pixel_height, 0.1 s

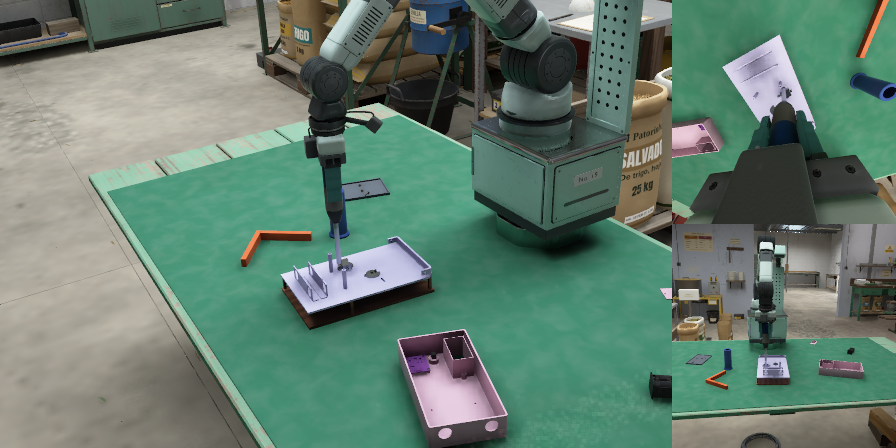R -56 638 1359, -1 100 -1, -15 1 99, 35. Camera 854, -4 46 89, 100 8 0

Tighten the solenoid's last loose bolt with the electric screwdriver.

R332190216500500500465
